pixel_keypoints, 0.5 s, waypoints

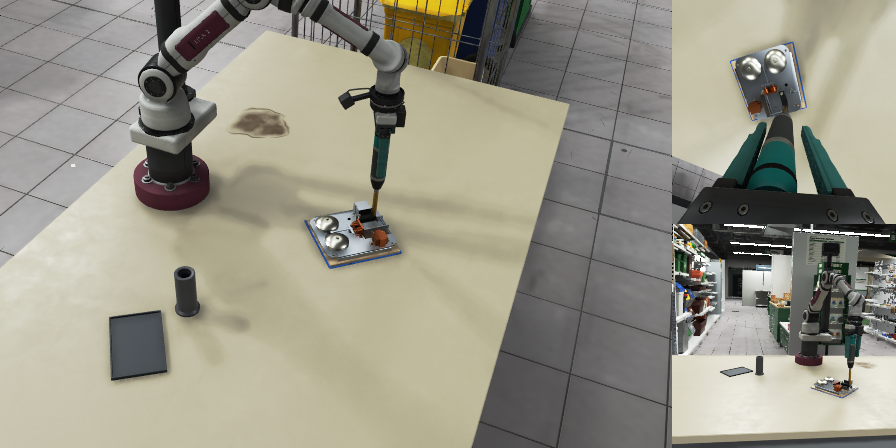R 93 -128 1554, -5 78 62, -2 -62 78, 51. Camera 1820, 7 -76 -64

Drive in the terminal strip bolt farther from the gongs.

R547335500534420503551398498
